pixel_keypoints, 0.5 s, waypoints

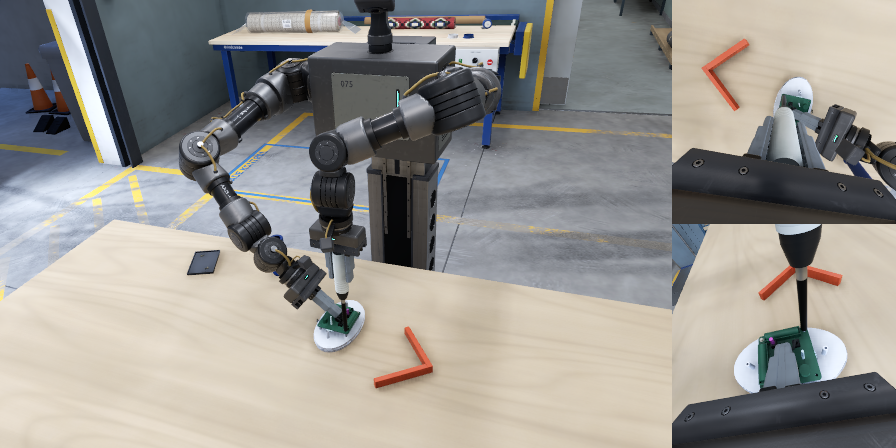R -1 210 1223, 76 65 0, -43 50 -75, 0. L 11 109 1104, 8 85 52, -90 -17 41, 30. Base. Camera 865, -7 -85 -52

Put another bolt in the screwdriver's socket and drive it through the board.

R461581501500625502497633502 L500507503496573501512579505 B500500500
